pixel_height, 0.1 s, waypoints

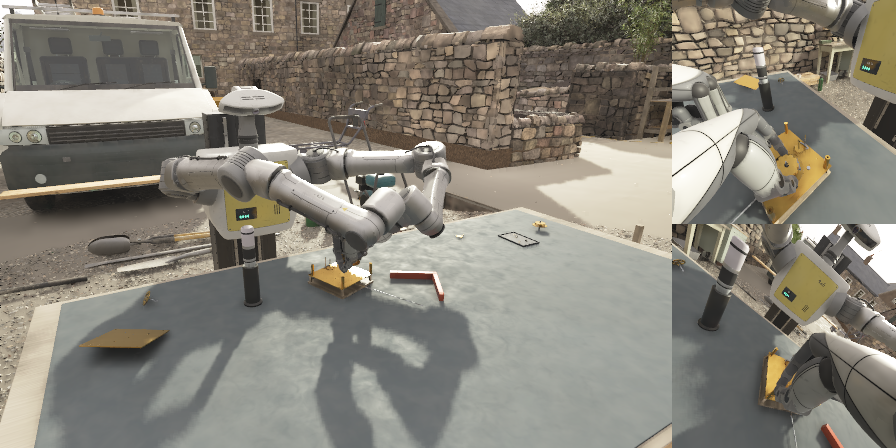R 17 448 940, -6 99 15, -49 -16 86, 0, tips 18 46 131, 19 55 131, 7 47 69, -11 46 61. L 40 475 1059, -23 87 44, 89 1 45, 19, tips 14 -26 134, 17 -74 135, 7 -49 68, -11 -46 60. Base. Camera 549, 0 33 94, 100 1 0

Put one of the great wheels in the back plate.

R345271093502527500500t503528485i505475484m500501499r500500500 L350256074501500500484t496487497i502515496m500500500r500500500
